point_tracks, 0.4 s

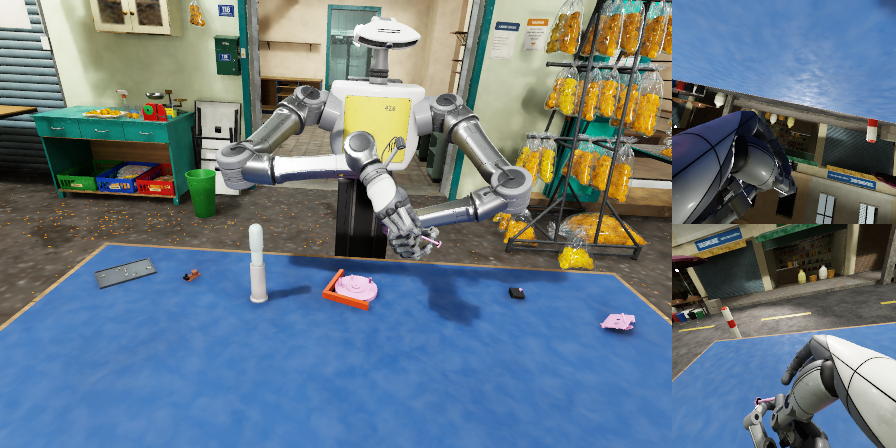R 183 14 815, 66 72 22, -19 44 -88, 6, tips 17 35 122, 19 67 124, 7 47 80, -11 44 72. L 219 40 828, 59 -2 -81, 50 -78 38, 0, tips 19 -45 122, 19 -56 124, 7 -48 72, -11 -45 64. Base. Camera 628, 5 -90 -43
0: (383.5, 189.1, 0.789)
1: (417.9, 226.5, 0.826)
2: (417.9, 231.9, 0.803)
3: (0.017, 0.035, 0.122)
4: (0.019, 0.067, 0.124)
5: (0.007, 0.047, 0.080)
6: (-0.011, 0.044, 0.072)
10: (394.2, 239.9, 0.925)
11: (434.3, 237.2, 0.832)
12: (430.8, 244.3, 0.824)
13: (0.019, -0.045, 0.122)
14: (0.019, -0.056, 0.124)
15: (0.007, -0.048, 0.072)
16: (-0.011, -0.045, 0.064)
base: (0.000, 0.000, 0.000)

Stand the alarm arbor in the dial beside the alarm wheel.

0: (386.1, 195.0, 0.795)
1: (420.1, 231.8, 0.833)
2: (420.2, 237.2, 0.810)
5: (0.007, 0.047, 0.081)
13: (0.018, -0.048, 0.120)
14: (0.020, -0.053, 0.122)
15: (0.007, -0.047, 0.072)
16: (-0.011, -0.044, 0.064)
